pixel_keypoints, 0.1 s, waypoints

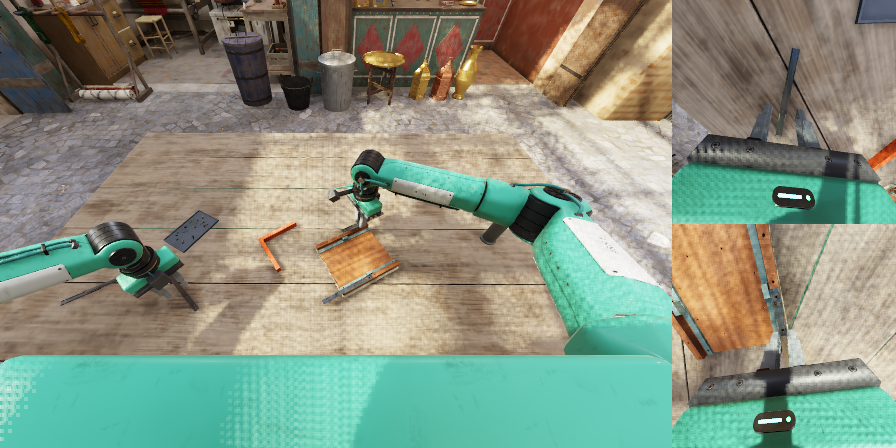R 78 -8 737, 0 61 79, -48 -69 54, 11. L -427 168 619, 0 61 79, 65 -60 47, 34. Base. Head 0 52. Camera 637, 0 -61 -79

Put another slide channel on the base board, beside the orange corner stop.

R527456506525500509522493501 L310561500 B500501500 E505500
